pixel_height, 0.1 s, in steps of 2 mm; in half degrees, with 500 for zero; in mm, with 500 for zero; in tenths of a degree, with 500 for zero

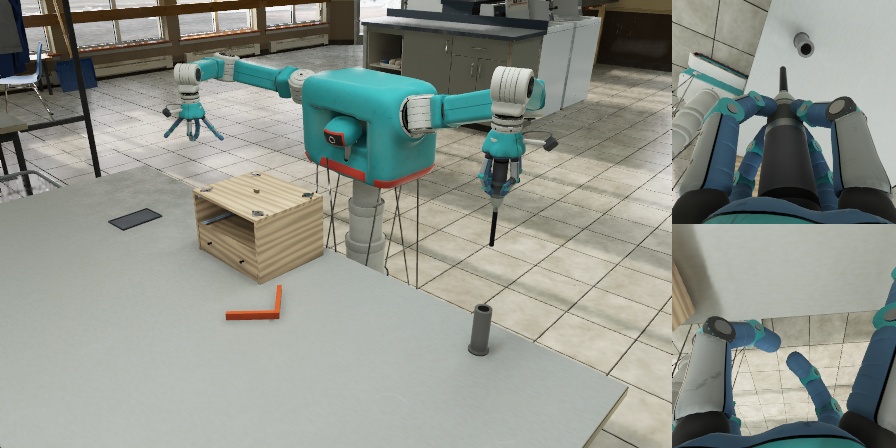R -470 568 1856, 0 100 0, 7 0 100, 12, tips 0 -13 111, 96 0 108, 0 13 111, -90 0 114. L 338 449 1121, 0 100 0, 40 0 -91, 21, tips 0 15 121, 17 0 122, 0 -19 122, -18 0 122. Base. Camera 1588, 0 43 90, 100 0 0

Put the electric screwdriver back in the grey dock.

R194139510500499500499t500500500i500500500m500500500r497500497 L499187569500500500485t499477484i464503472m497531479r537503470 B500500500
